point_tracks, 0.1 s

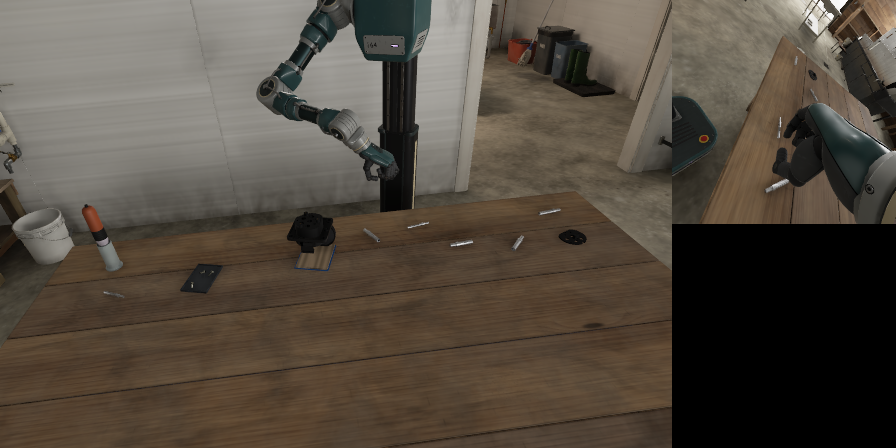R 142 -131 1288, 6 83 56, 100 -2 -8, 8, tips 17 31 107, 18 63 107, 6 43 74, -10 40 66, -21 39 59. Base. Camera 761, -6 -83 -56
0: (380.2, 145.1, 1.222)
1: (375.8, 181.1, 1.289)
2: (384.7, 180.8, 1.287)
3: (0.017, 0.031, 0.107)
4: (0.018, 0.063, 0.107)
5: (0.006, 0.043, 0.074)
6: (-0.010, 0.040, 0.066)
7: (-0.021, 0.039, 0.059)
base: (0.000, 0.000, 0.000)

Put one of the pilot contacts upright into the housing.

0: (377.8, 148.5, 1.225)
1: (373.7, 184.5, 1.291)
2: (382.4, 183.5, 1.293)
3: (0.018, 0.031, 0.106)
4: (0.018, 0.064, 0.107)
